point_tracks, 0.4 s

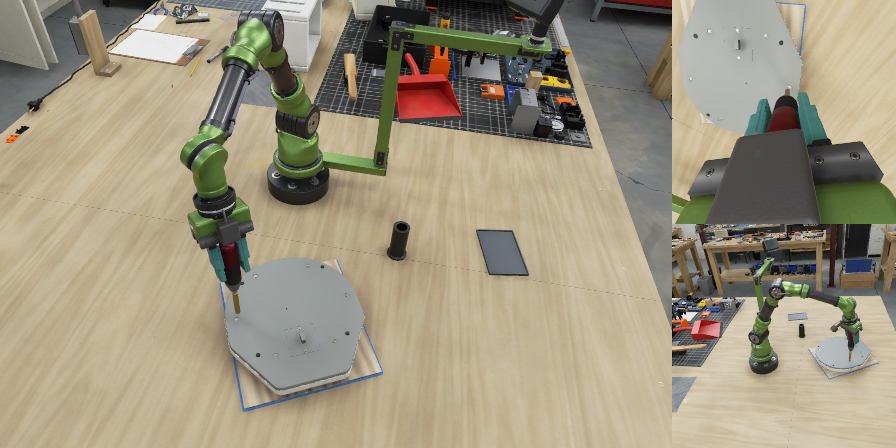R -187 79 890, 9 85 52, -85 34 -40, 35. Camera 896, 5 -71 -70
0: (216.9, 209.6, 0.827)
1: (245.5, 261.2, 0.901)
2: (216.8, 272.8, 0.879)

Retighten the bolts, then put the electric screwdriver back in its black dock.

0: (232.2, 173.8, 0.867)
1: (256.4, 226.8, 0.939)
2: (233.3, 235.5, 0.920)
